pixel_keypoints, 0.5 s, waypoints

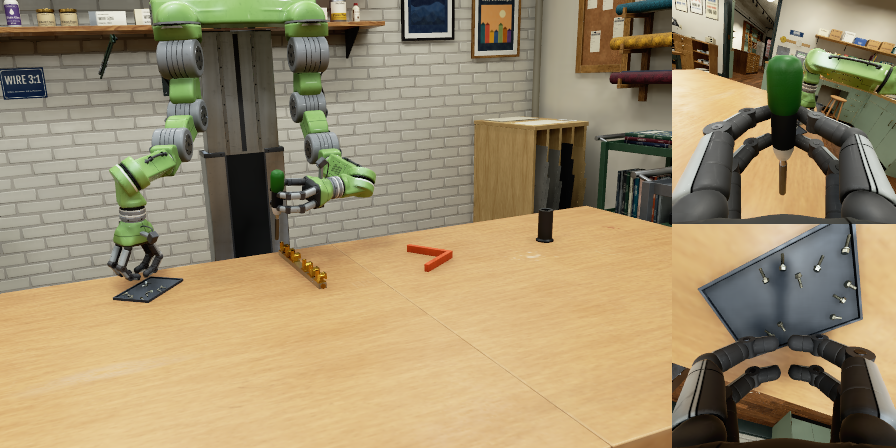R -486 131 1434, -3 95 30, -62 22 -75, 8, tips 18 -12 130, 18 12 131, -18 12 131, -18 -12 131. L -145 -64 1473, -84 20 -50, -54 -40 75, 22, tips 18 19 145, 18 -19 146, -18 -19 146, -18 19 145. Base. Camera 1242, -5 -97 -25

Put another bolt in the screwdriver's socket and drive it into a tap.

R299509500308574502296581498t500500500i500500500m500500500r500500500 L470435455429447434437449442t500472486i500545469m500544471r500456473 B500501500
